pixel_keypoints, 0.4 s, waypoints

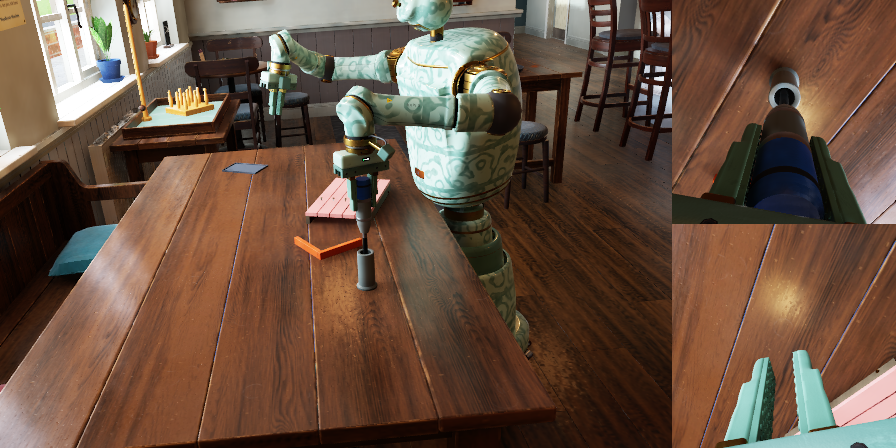R -196 -367 1951, -14 93 33, 77 -11 63, 16. L 60 -46 1317, 6 92 39, -91 21 -35, 35. Base. Camera 683, -6 -92 -39

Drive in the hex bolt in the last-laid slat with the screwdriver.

R443274500 L518346508512427510531423506 B500500500
